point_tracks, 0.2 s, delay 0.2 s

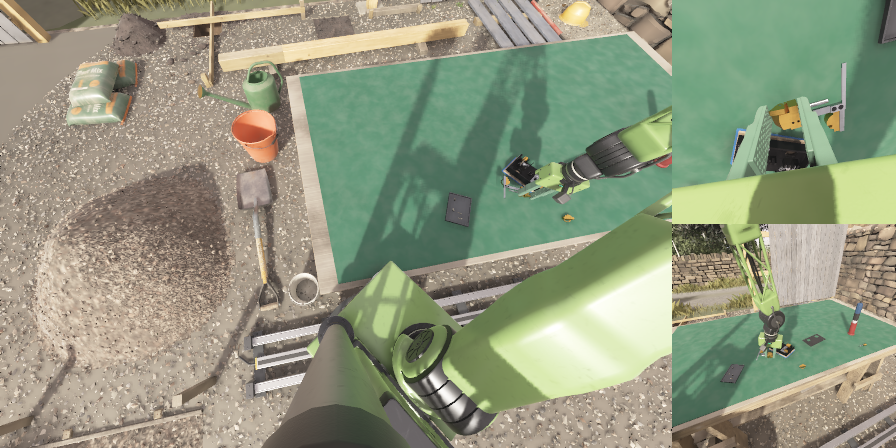R 629 -97 747, -12 29 95, -96 -28 -4, 31. Base. Camera 713, 0 -36 -93
0: (562.8, 176.5, 0.633)
1: (530.7, 196.2, 0.748)
2: (516.5, 191.8, 0.746)
base: (0.000, 0.000, 0.000)

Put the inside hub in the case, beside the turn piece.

0: (578.0, 160.3, 0.621)
1: (538.8, 180.9, 0.736)
2: (533.4, 180.7, 0.734)
